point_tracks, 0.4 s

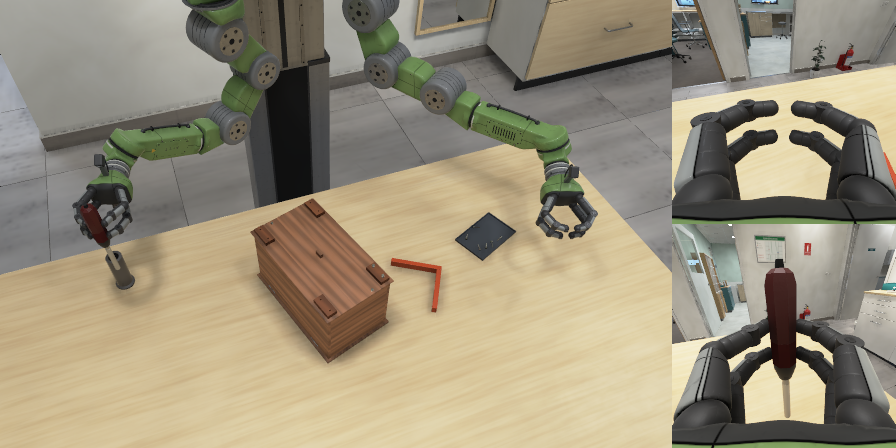R -498 8 1200, 3 75 -66, -100 3 -1, 23, tips 19 -20 145, 18 18 145, -18 19 145, -18 -20 145. L 530 27 1301, -1 90 -44, -100 -1 1, 12, tips 18 14 130, 18 -13 130, -18 -14 130, -18 14 131. Base. Camera 1988, 0 -65 -76
0: (110.3, 186.0, 1.279)
1: (107.3, 226.4, 1.200)
2: (86.8, 227.0, 1.199)
3: (0.019, -0.020, 0.145)
4: (0.018, 0.018, 0.145)
5: (-0.018, 0.019, 0.145)
6: (-0.018, -0.020, 0.145)
10: (559.9, 188.8, 1.353)
11: (561.5, 234.9, 1.301)
12: (575.4, 235.0, 1.301)
13: (0.018, 0.014, 0.130)
14: (0.018, -0.013, 0.130)
15: (-0.018, -0.014, 0.130)
16: (-0.018, 0.014, 0.131)
base: (0.000, 0.000, 0.000)

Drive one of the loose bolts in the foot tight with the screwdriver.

0: (114.1, 211.4, 1.210)
1: (115.0, 254.8, 1.133)
2: (100.6, 256.6, 1.130)
3: (0.019, 0.003, 0.135)
4: (0.016, -0.015, 0.128)
5: (-0.020, -0.015, 0.128)
6: (-0.020, 0.014, 0.128)
10: (559.9, 188.8, 1.354)
11: (561.4, 234.9, 1.301)
12: (575.5, 235.0, 1.301)
14: (0.018, -0.014, 0.130)
16: (-0.018, 0.014, 0.130)
